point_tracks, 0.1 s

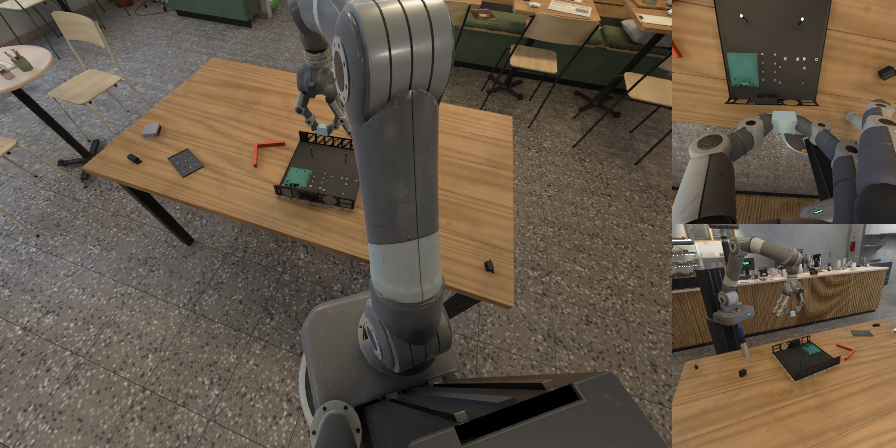R -40 -291 758, 3 54 84, 97 19 -15, 24, tips 0 -25 176, 30 106 171, 0 22 178, -30 106 171. Base. Head -15 58. Camera 800, 0 -53 -85
0: (318.2, 83.1, 0.657)
1: (314.2, 122.8, 0.761)
2: (328.7, 124.8, 0.754)
3: (0.000, -0.025, 0.176)
4: (0.030, 0.106, 0.171)
5: (0.000, 0.022, 0.178)
6: (-0.030, 0.106, 0.171)
base: (0.000, 0.000, 0.000)
head: (-0.264, 1.014)

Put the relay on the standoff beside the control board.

0: (307.1, 89.2, 0.677)
1: (306.9, 127.2, 0.781)
2: (316.3, 128.6, 0.777)
3: (0.000, -0.020, 0.174)
4: (0.030, 0.112, 0.167)
5: (0.000, 0.014, 0.175)
6: (-0.030, 0.112, 0.167)
head: (-0.267, 1.014)
